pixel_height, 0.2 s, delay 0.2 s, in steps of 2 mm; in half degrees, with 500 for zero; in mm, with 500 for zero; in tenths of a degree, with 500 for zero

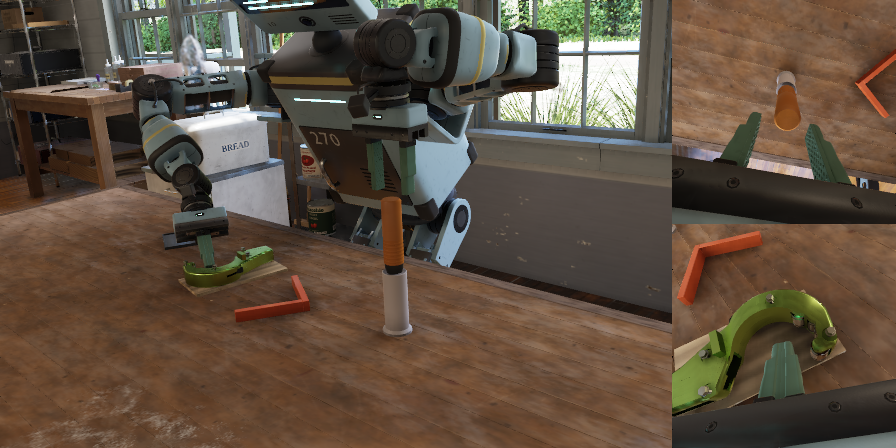R -298 474 1312, 23 65 -72, -95 0 -30, 0. L 68 256 1006, 1 100 0, -70 0 71, 50. Base. Camera 1264, -2 30 95, 100 7 0

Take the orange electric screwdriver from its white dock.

R208262395 L392213479499500500500
